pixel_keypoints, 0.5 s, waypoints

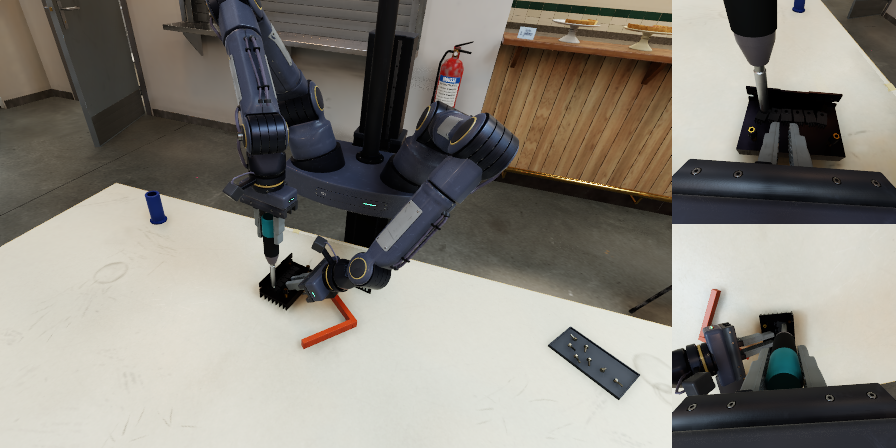R -141 22 785, -6 82 57, -87 -33 37, 33. L -100 141 879, -75 20 63, 49 -47 73, 11. Base. Camera 1420, 6 -82 -57

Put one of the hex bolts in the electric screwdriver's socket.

R431444506442521508426512503 L494579502461581502454593502 B500500500
